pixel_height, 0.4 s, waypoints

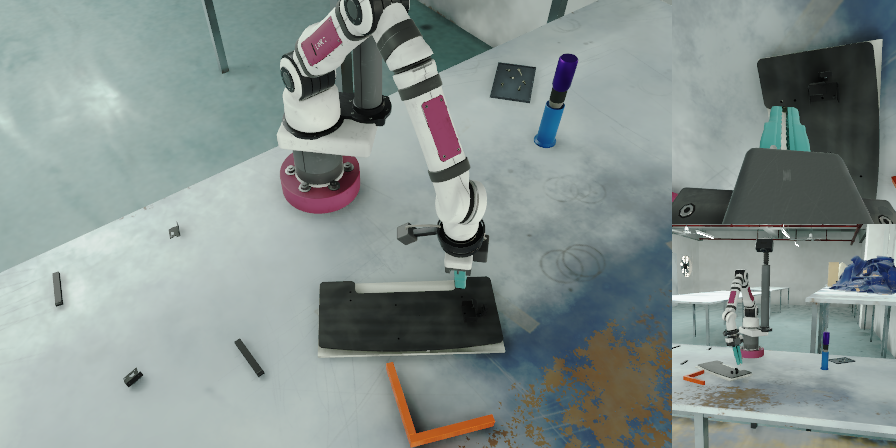R 167 793 548, 13 98 16, -23 19 -95, 5. Camera 857, -5 76 65, 100 6 0

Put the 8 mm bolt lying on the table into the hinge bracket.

R463300054478474498495
